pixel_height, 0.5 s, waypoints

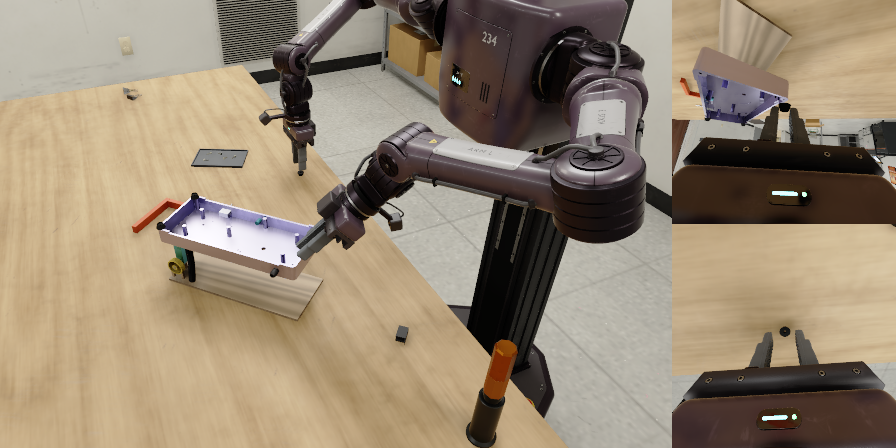R -99 740 1265, 0 100 0, -41 0 91, 32. L -55 603 728, -70 71 -7, 10 0 -100, 15. Base. Camera 782, 0 60 80, 100 0 0

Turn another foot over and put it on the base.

R299161042 L291253167500500500485 B500500500
